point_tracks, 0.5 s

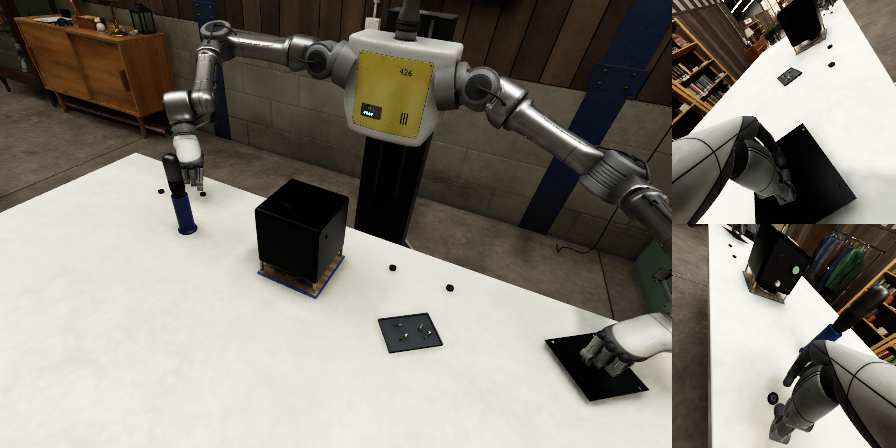R -408 -115 1019, -7 78 62, 34 60 -72, 15, tips 16 29 122, 18 73 124, 7 47 80, -11 44 72. L 507 271 660, -8 78 62, 98 -6 20, 0, tips 18 -43 122, 19 -62 123, 7 -49 68, -11 -47 60. Base. Camera 599, 7 -78 -62
0: (191.8, 147.9, 0.945)
1: (199.0, 181.6, 1.032)
2: (199.5, 187.6, 1.007)
3: (0.016, 0.029, 0.122)
4: (0.018, 0.073, 0.124)
5: (0.007, 0.047, 0.080)
6: (-0.011, 0.044, 0.072)
10: (634.2, 325.6, 0.585)
11: (599.9, 361.5, 0.662)
12: (591.4, 363.0, 0.658)
13: (0.018, -0.043, 0.122)
14: (0.019, -0.062, 0.123)
15: (0.007, -0.049, 0.068)
16: (-0.011, -0.047, 0.060)
base: (0.000, 0.000, 0.000)

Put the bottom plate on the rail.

0: (191.8, 147.7, 0.945)
1: (199.0, 181.5, 1.032)
2: (199.5, 187.5, 1.007)
5: (0.007, 0.047, 0.081)
6: (-0.010, 0.044, 0.072)
10: (642.5, 317.1, 0.571)
11: (606.5, 354.9, 0.647)
12: (597.9, 356.4, 0.643)
13: (0.019, -0.051, 0.119)
14: (0.020, -0.056, 0.120)
